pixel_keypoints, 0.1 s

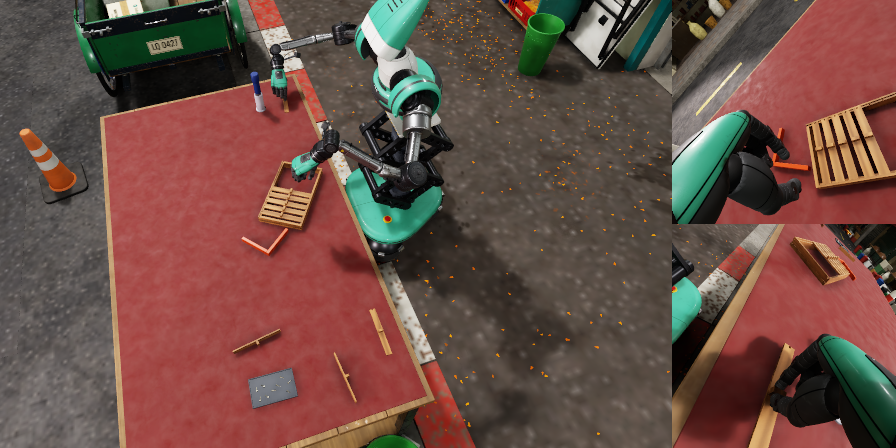R -250 -619 2316, 3 61 79, 14 78 -61, 0, tips 15 37 124, 17 56 126, 6 44 71, -10 40 63, -21 39 57. L -116 -169 1714, 1 56 83, 100 -4 1, 14, tips 15 -26 124, 15 -67 126, 6 -43 75, -10 -40 66, -21 -39 59. Base. Camera 1579, -2 -56 -83

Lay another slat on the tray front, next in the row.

R445279500448308500448312500t501508498i501491497m500500497r500500497l501501498 L465396500t500500500i500500499m500500500r500500499l500500500 B500500500
